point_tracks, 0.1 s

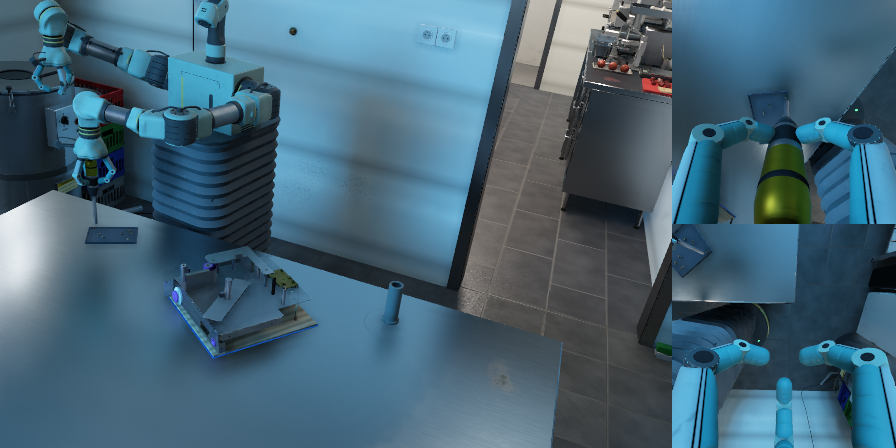R -892 -423 2086, -11 88 46, -65 -41 64, 36, tips 0 -26 133, 23 13 133, -22 13 133. L -732 -123 1952, -12 89 45, -58 -43 69, 28, tips 0 23 132, 19 -9 132, -20 -10 132. Base. Camera 1025, 11 -88 -46
0: (53.6, 53.6, 2.031)
1: (60.2, 93.5, 2.068)
2: (53.7, 88.6, 2.104)
3: (0.000, -0.026, 0.133)
4: (0.023, 0.013, 0.133)
5: (-0.022, 0.013, 0.133)
10: (89.5, 144.4, 1.898)
11: (88.8, 178.9, 1.969)
12: (94.0, 185.1, 1.935)
13: (0.000, 0.023, 0.132)
14: (0.019, -0.009, 0.132)
15: (-0.020, -0.010, 0.132)
base: (0.000, 0.000, 0.000)

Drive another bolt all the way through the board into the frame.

4: (0.023, 0.014, 0.133)
10: (90.7, 143.8, 1.896)
11: (89.0, 179.7, 1.958)
12: (96.0, 183.2, 1.942)
13: (0.000, 0.004, 0.118)
14: (-0.001, 0.006, 0.114)
15: (-0.004, 0.003, 0.121)
